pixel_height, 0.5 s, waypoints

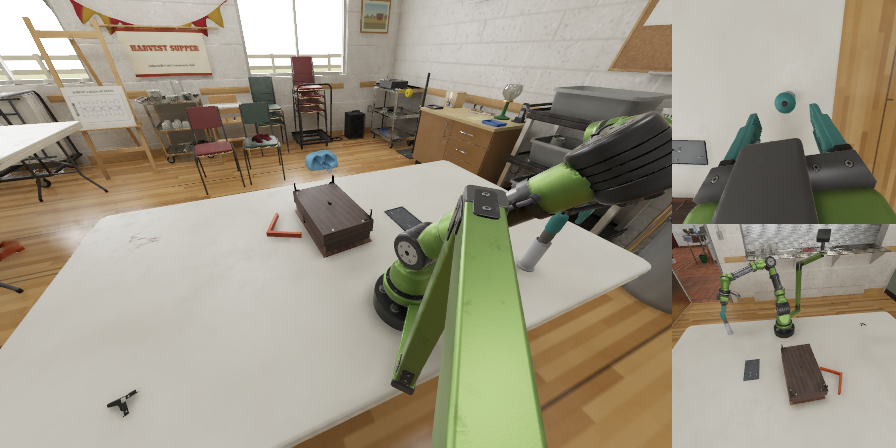R 597 334 504, 31 93 21, 55 0 -84, 70. Camera 561, 0 60 80, 100 0 0

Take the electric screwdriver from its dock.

R562211222500500500500
